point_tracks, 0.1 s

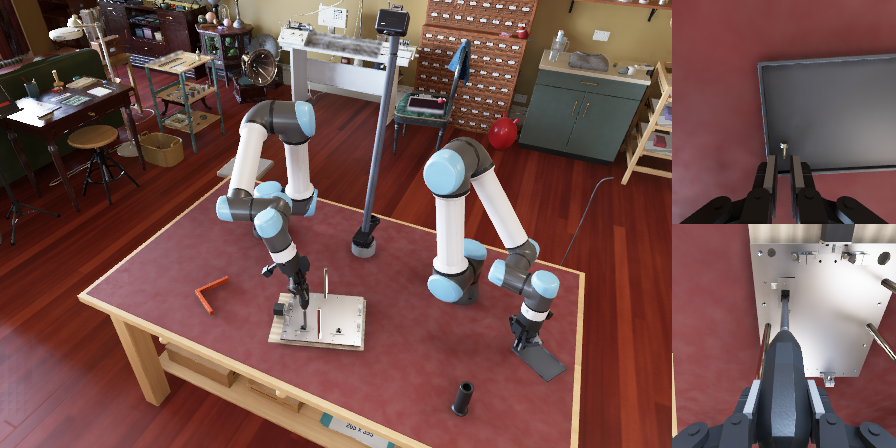R -103 206 1425, 32 77 55, 9 -60 79, 32. L 611 393 1496, -2 79 61, 46 55 -70, 10. Camera 1252, 2 -79 -61
0: (288.0, 260.8, 1.360)
1: (301.1, 294.4, 1.405)
2: (303.6, 282.6, 1.446)
10: (529.6, 317.6, 1.423)
11: (522.9, 345.0, 1.485)
12: (516.2, 338.3, 1.506)

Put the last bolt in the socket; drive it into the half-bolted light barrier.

0: (288.0, 261.4, 1.362)
1: (301.3, 293.9, 1.410)
2: (303.4, 284.3, 1.444)
